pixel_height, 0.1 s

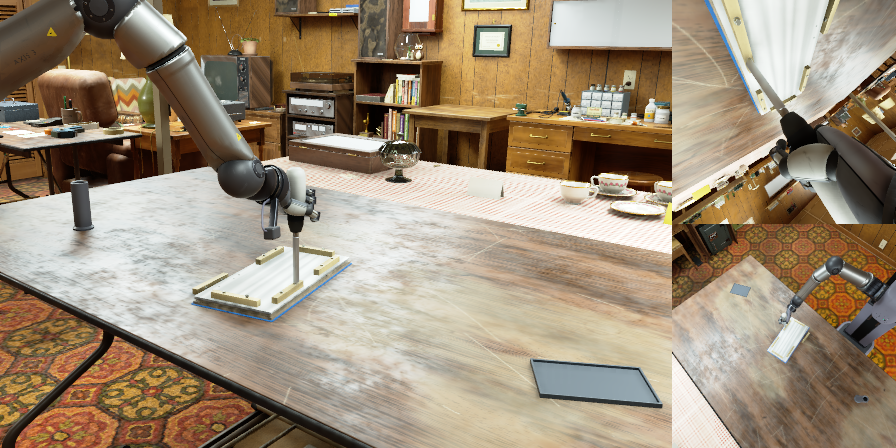R -16 278 1076, 92 19 34, -39 40 83, 0, tips 31 55 85, 16 30 59, 5 28 61, -8 28 59. Base. Camera 438, 0 27 96, 100 -1 0

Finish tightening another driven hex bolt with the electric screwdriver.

R323210154500500500500t498506496i500507486m500508483r501507478 B500500500
